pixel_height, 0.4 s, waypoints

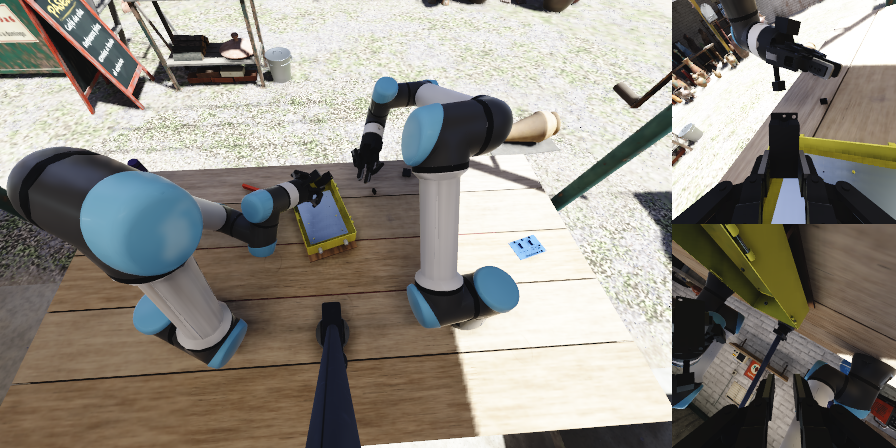R 98 675 584, -22 24 -95, 85 51 -7, 20. L -64 672 540, 48 54 69, 58 40 -71, 27. Camera 847, 0 87 50, 100 0 0

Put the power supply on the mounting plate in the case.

R370172143552478477500 L310187154461501534474
